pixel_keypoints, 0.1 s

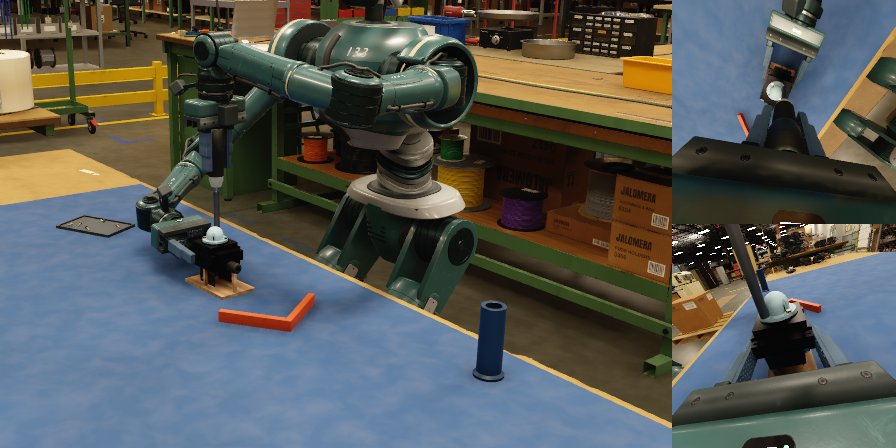R -245 54 1696, 66 36 -66, -75 18 -64, 72. L -222 -113 1645, -3 95 30, 66 -21 72, 34. Base. Camera 1377, 2 -95 -30

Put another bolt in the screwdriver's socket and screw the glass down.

R339507500390535498354547502 L379310500385404493376407508 B500500500
